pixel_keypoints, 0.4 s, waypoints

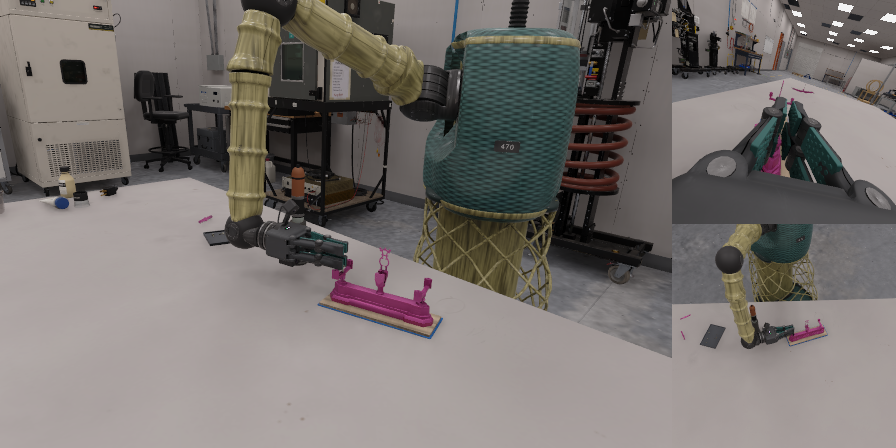R 2 59 860, 88 21 -44, -48 28 -83, 6. Camera 429, 3 -95 -32

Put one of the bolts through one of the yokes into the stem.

R450524500502542498498547504
